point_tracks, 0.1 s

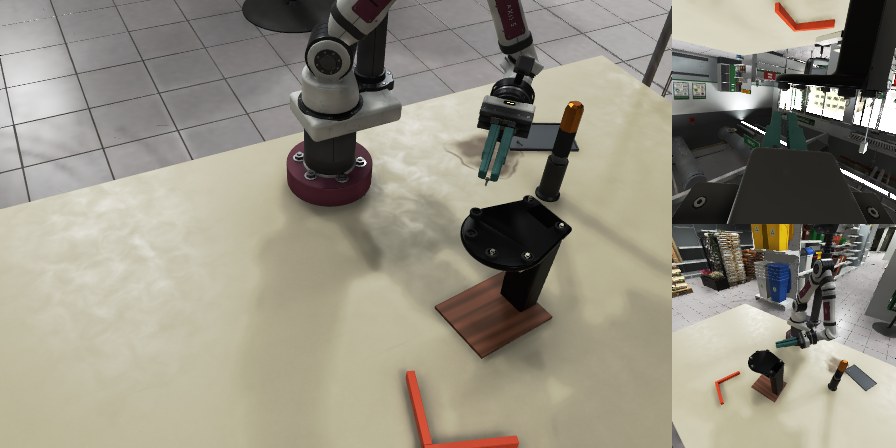R 229 -79 997, -34 77 -53, 94 26 -24, 6. Camera 871, 2 -72 -69
0: (505.5, 114.6, 1.061)
1: (480.1, 167.8, 1.000)
2: (497.5, 171.9, 0.994)

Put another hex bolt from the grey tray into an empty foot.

0: (505.1, 115.3, 1.059)
1: (479.8, 168.6, 0.999)
2: (496.8, 172.7, 0.993)
